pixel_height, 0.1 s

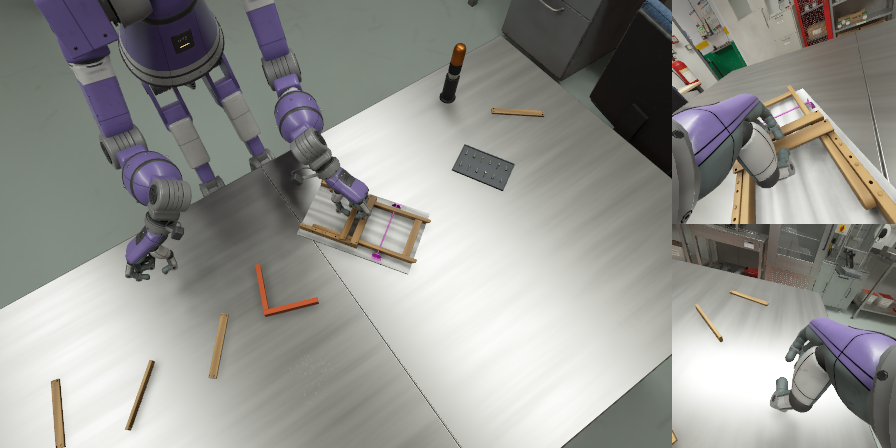R -443 1011 383, 11 94 -32, -94 0 -33, 16, tips 17 25 106, 17 69 108, 6 44 74, -10 41 66. L 11 1076 564, 7 96 -28, -92 17 36, 5, tips 18 -33 105, 18 -62 107, 6 -45 63, -10 -43 56. Base. Camera 1100, -3 89 45, 100 3 0

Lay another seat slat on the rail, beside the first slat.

R157275090500500500501t500500500i500500500m500500500r500500500 L352217022500500500501t500501500i500499500m500500500r500500501
